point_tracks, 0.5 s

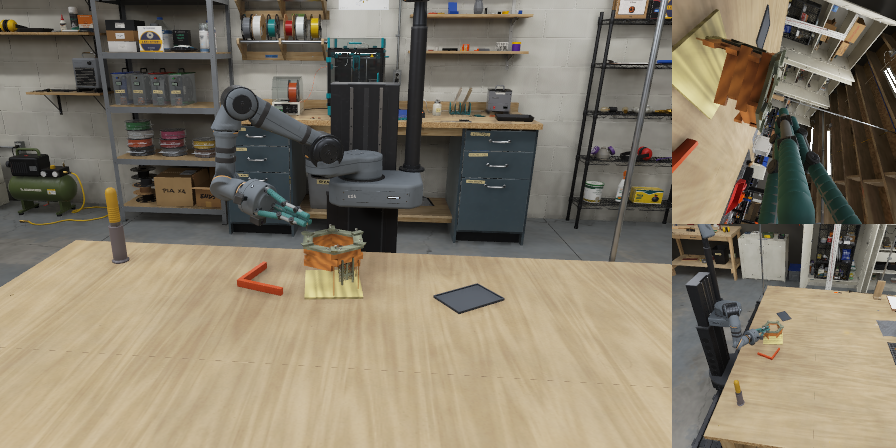R -82 -11 1312, 80 35 -48, 57 -69 45, 9. Base. Camera 595, 0 -94 -33
0: (269.6, 203.7, 1.371)
1: (300.4, 222.5, 1.306)
2: (306.9, 215.0, 1.319)
base: (0.000, 0.000, 0.000)

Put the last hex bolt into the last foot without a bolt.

0: (269.3, 206.5, 1.373)
1: (300.5, 225.1, 1.310)
2: (306.0, 218.7, 1.321)
